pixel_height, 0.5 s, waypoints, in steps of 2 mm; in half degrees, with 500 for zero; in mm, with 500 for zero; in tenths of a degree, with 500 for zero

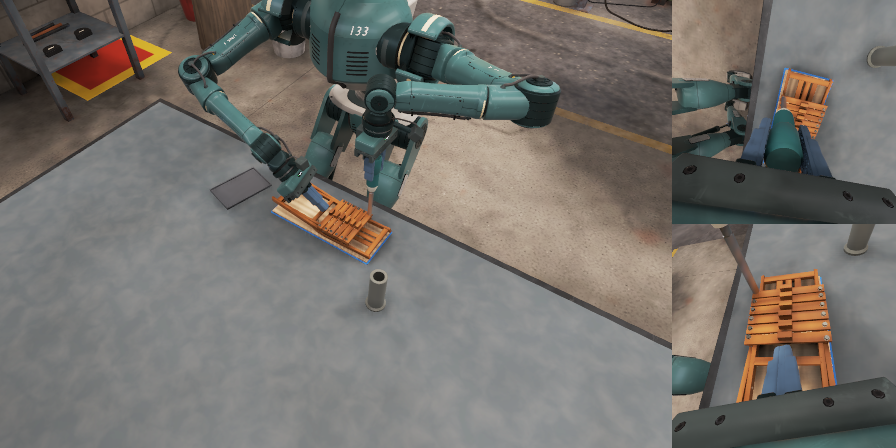R -34 895 823, 67 68 -30, -41 0 -91, 0. L 90 745 800, 0 100 0, -56 0 -83, 34. Base. Camera 1704, 0 76 65, 100 0 0

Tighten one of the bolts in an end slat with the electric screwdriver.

R322206403501500500501 L374169480500500499466 B500500500
